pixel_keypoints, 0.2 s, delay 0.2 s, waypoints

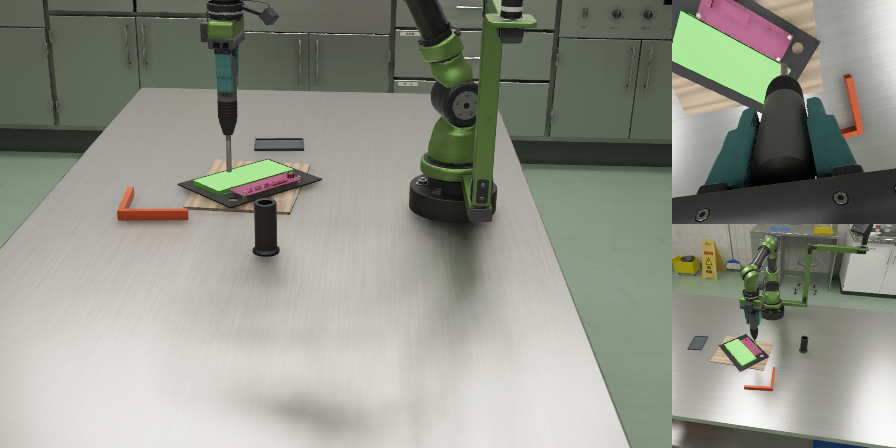R -205 -268 1888, -1 93 38, -13 37 -92, 38. Camera 712, 1 -92 -38

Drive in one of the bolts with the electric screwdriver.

R389199507394288504387297509
